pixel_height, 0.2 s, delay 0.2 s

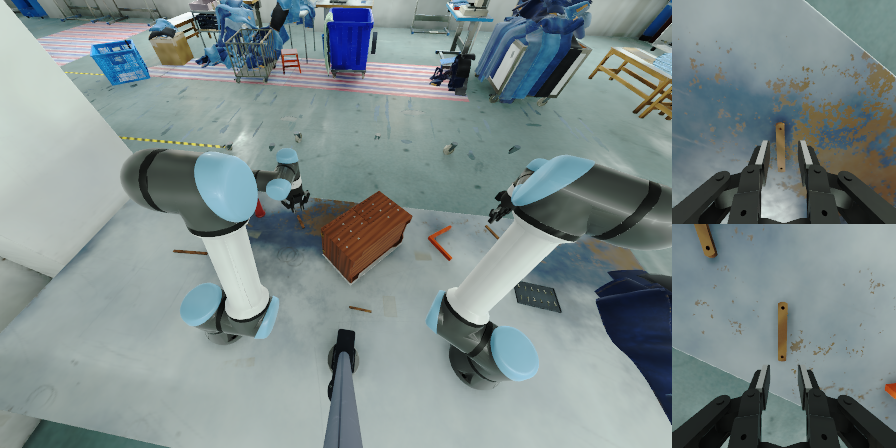R 713 782 624, 0 100 0, -93 0 -37, 30. L -179 784 689, 0 100 0, 91 0 42, 30. Camera 856, 0 80 60, 100 0 0

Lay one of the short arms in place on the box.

R495217075 L297208067500500500494
